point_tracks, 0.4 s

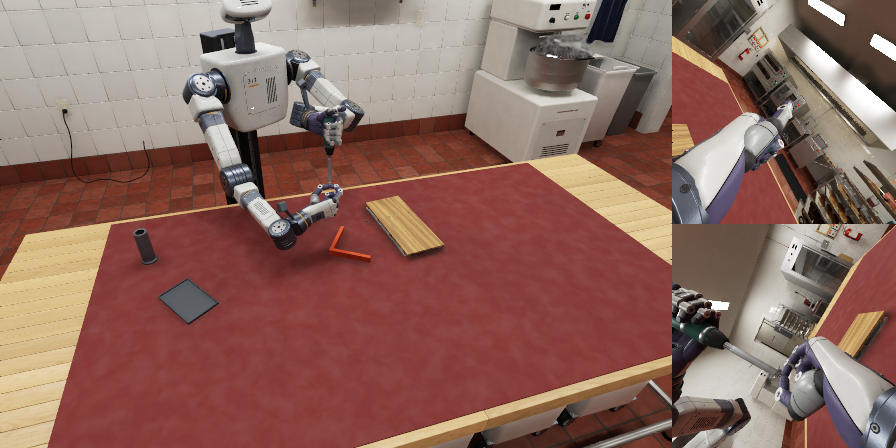R -17 -124 1265, 22 -80 57, 96 8 -26, 0, tips 18 41 106, 19 54 107, 7 45 63, -11 43 56, -22 41 51. L -29 -248 1091, -13 55 -83, -99 -2 14, 0, tips 66 -95 79, 22 -44 77, 5 -42 76, -11 -39 75, -29 -45 76. Base. Camera 833, 0 -81 -59
0: (320.5, 213.3, 1.198)
1: (326.6, 183.1, 1.268)
2: (332.7, 183.4, 1.263)
3: (0.018, 0.041, 0.106)
4: (0.019, 0.054, 0.107)
5: (0.007, 0.045, 0.063)
6: (-0.011, 0.043, 0.056)
7: (-0.022, 0.041, 0.051)
10: (330.4, 116.6, 1.190)
11: (320.7, 131.3, 1.092)
12: (328.0, 131.2, 1.089)
13: (0.066, -0.095, 0.079)
14: (0.022, -0.044, 0.077)
15: (0.005, -0.042, 0.076)
16: (-0.011, -0.039, 0.075)
17: (-0.029, -0.045, 0.076)
base: (0.000, 0.000, 0.000)

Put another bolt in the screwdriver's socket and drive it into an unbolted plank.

0: (320.0, 212.7, 1.195)
1: (326.2, 182.6, 1.266)
2: (332.3, 182.9, 1.260)
3: (0.018, 0.044, 0.105)
4: (0.020, 0.050, 0.104)
6: (-0.011, 0.044, 0.055)
7: (-0.021, 0.041, 0.051)
10: (330.3, 116.2, 1.190)
11: (320.6, 131.0, 1.092)
12: (328.0, 130.9, 1.089)
13: (0.064, -0.096, 0.080)
14: (0.022, -0.045, 0.073)
15: (0.005, -0.043, 0.071)
16: (-0.011, -0.040, 0.071)
17: (-0.029, -0.045, 0.075)
